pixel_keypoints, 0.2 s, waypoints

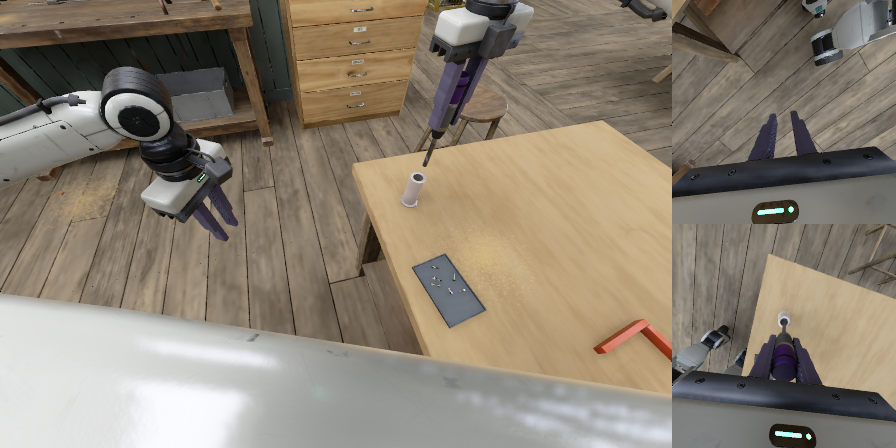R 211 -205 470, 1 55 84, 92 -32 20, 29. L -224 8 489, 0 55 84, -31 79 -52, 26. Base. Camera 544, 0 -55 -84

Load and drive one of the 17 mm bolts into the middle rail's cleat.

R648248459611357474620353462 L362445498383518499396491499 B500500500
